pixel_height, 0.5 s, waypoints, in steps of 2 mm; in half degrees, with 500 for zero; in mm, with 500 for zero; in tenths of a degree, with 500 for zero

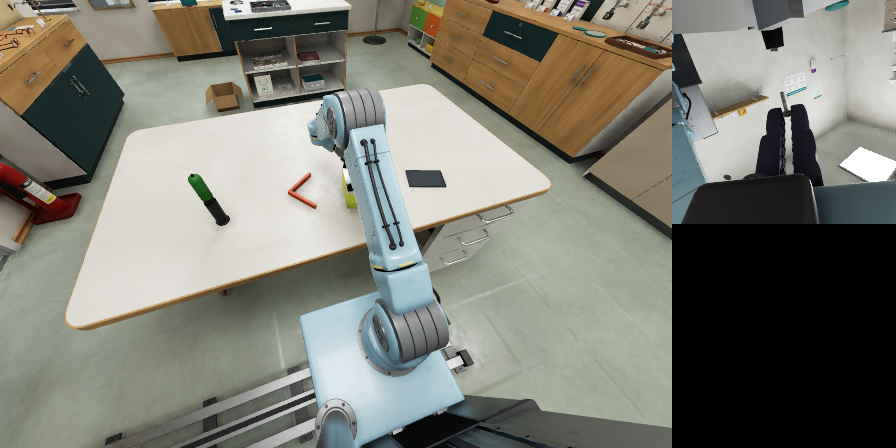R 109 481 577, 81 31 -50, 52 2 85, 6. Base. Camera 1406, 0 81 58, 100 0 0

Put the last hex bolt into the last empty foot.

R356169463493460481494
